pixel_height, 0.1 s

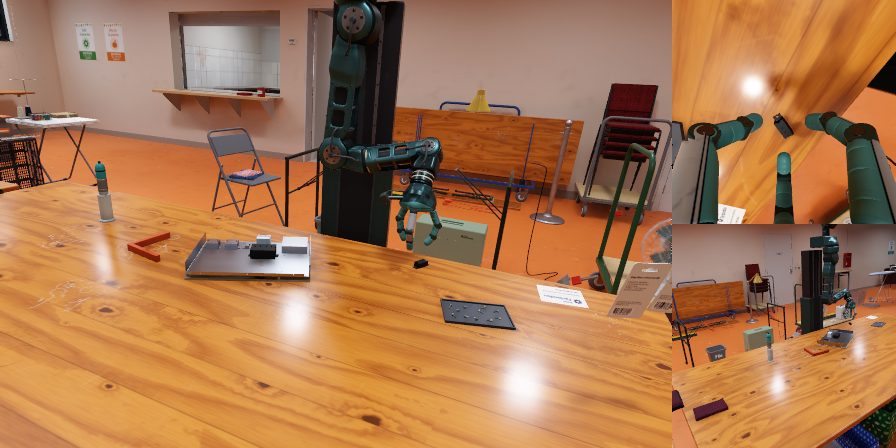R 233 416 1063, 0 100 0, 42 0 91, 57, tips 0 -37 152, 32 18 152, -32 18 152. Base. Camera 494, 2 34 94, 100 -5 0

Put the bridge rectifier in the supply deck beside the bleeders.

R413239078500500500501t500500500i500500500m500500500 B500500500
